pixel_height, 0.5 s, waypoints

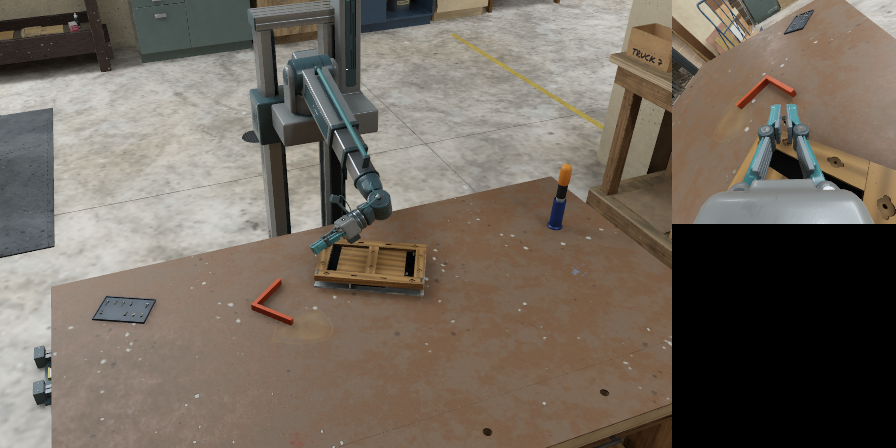R -77 1118 1516, -82 33 -46, -33 38 86, 6. Base. Camera 1209, -1 56 83, 100 2 0

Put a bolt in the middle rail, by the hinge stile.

R362237100515458533494 B500500500
